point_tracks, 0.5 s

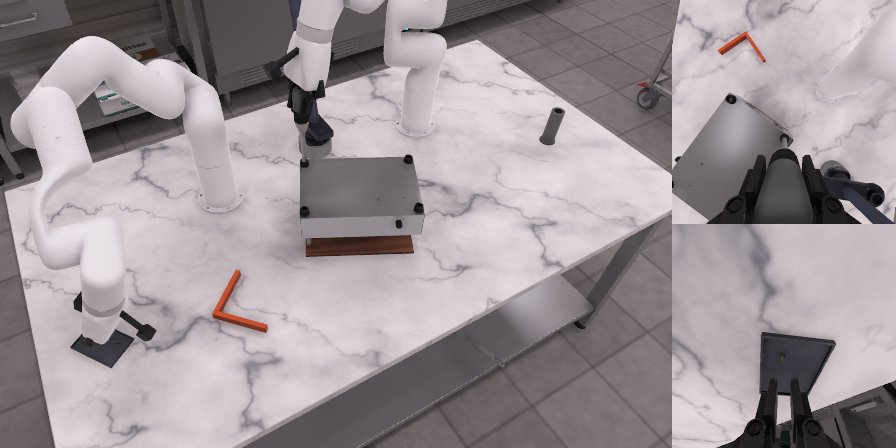R -497 228 1121, -33 55 77, -28 72 -64, 13. L -80 -276 1175, -22 77 60, -63 -58 52, 36. Camera 1049, 0 -66 -75
0: (103.2, 305.1, 1.029)
1: (108.1, 322.6, 1.131)
2: (99.4, 335.6, 1.110)
10: (309.9, 49.3, 1.103)
11: (292.3, 95.1, 1.190)
12: (306.9, 106.6, 1.161)

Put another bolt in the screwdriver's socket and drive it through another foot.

0: (103.2, 305.0, 1.029)
1: (108.0, 322.6, 1.131)
2: (99.3, 335.5, 1.110)
10: (309.8, 48.6, 1.105)
11: (293.6, 95.5, 1.189)
12: (305.7, 104.9, 1.165)
